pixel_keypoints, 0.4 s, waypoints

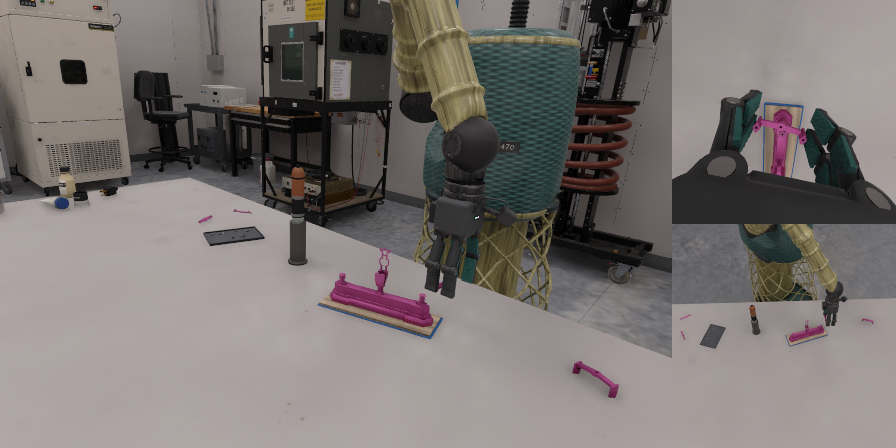R 200 94 761, -5 94 32, -65 22 -73, 66. Camera 429, 3 -95 -32

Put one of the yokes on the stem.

R601483517601566519587593516
